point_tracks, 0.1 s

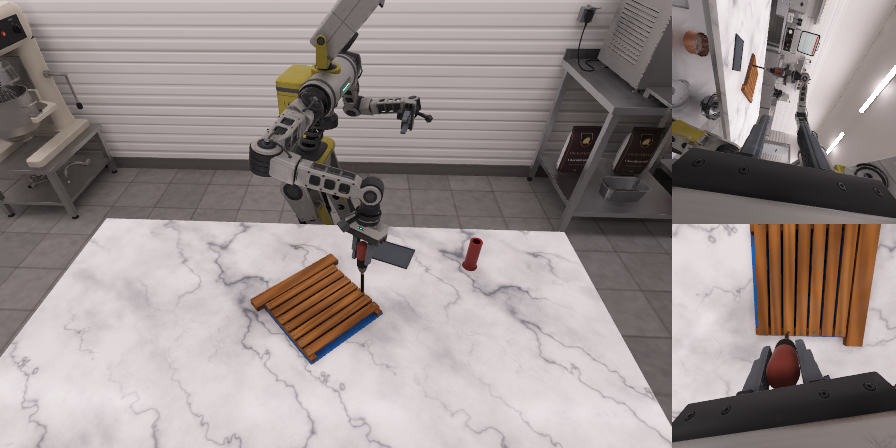R 72 93 1133, -9 85 52, -78 -38 49, 32. L 268 -388 1592, -32 62 -72, -1 -76 -65, 40. Base. Camera 987, -1 -76 -65
0: (366.1, 219.8, 1.070)
1: (368.3, 260.2, 1.120)
2: (353.1, 252.3, 1.146)
10: (408.5, 112.1, 1.679)
11: (403.7, 117.7, 1.573)
12: (402.2, 131.7, 1.612)
base: (0.000, 0.000, 0.000)

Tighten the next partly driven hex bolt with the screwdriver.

0: (365.6, 221.1, 1.073)
1: (361.9, 258.9, 1.131)
2: (356.1, 255.8, 1.140)
10: (408.5, 112.1, 1.679)
11: (403.6, 117.7, 1.572)
12: (402.2, 131.7, 1.611)
